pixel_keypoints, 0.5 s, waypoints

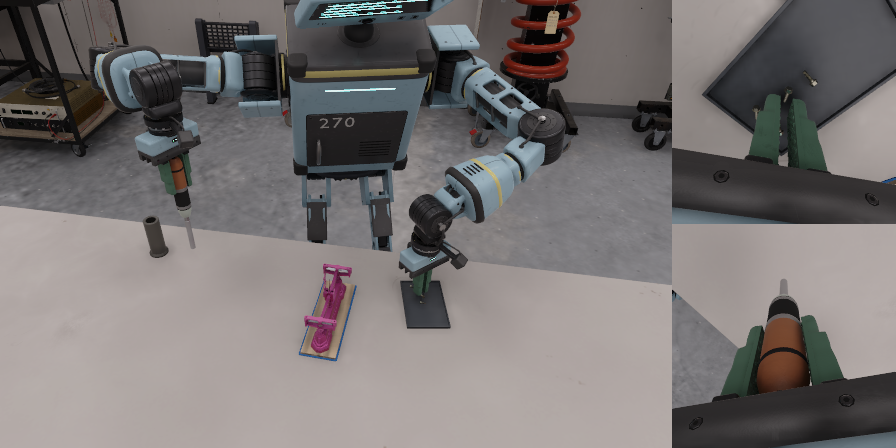R -317 -81 1036, 1 80 60, -60 48 -64, 30. L 198 149 1198, 0 80 60, -84 33 -44, 9. Base. Camera 861, 0 -80 -60

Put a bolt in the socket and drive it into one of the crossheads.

R331357500347435490339441509 L587539505577603504588594506 B500500500
